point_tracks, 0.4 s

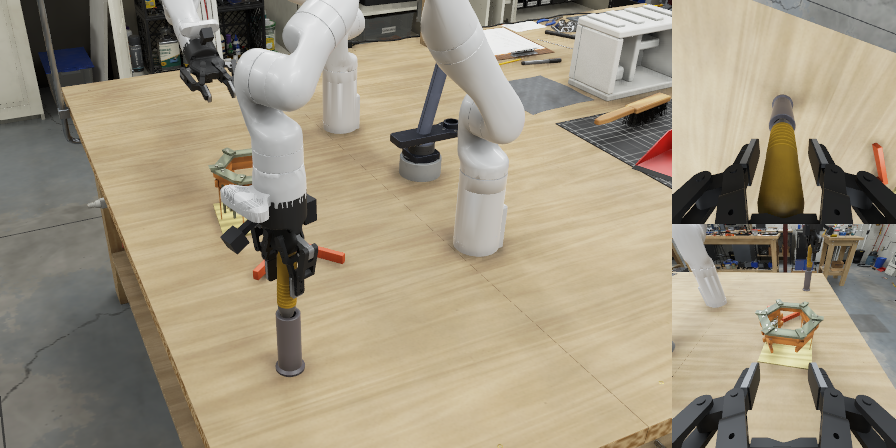R -266 -302 1712, 41 77 -49, -89 23 -38, 51. L -78 77 1133, 1 85 52, -66 -39 64, 51. Camera 827, 0 -86 -51
0: (201.1, 54.9, 1.770)
1: (232.8, 87.4, 1.725)
2: (203.2, 92.6, 1.698)
10: (279.7, 205.3, 1.070)
11: (269.0, 264.2, 1.156)
12: (298.3, 284.7, 1.110)

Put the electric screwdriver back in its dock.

0: (201.0, 55.0, 1.770)
1: (232.8, 87.5, 1.725)
2: (203.2, 92.6, 1.698)
10: (280.2, 203.4, 1.069)
11: (269.1, 263.1, 1.153)
12: (297.8, 283.2, 1.108)
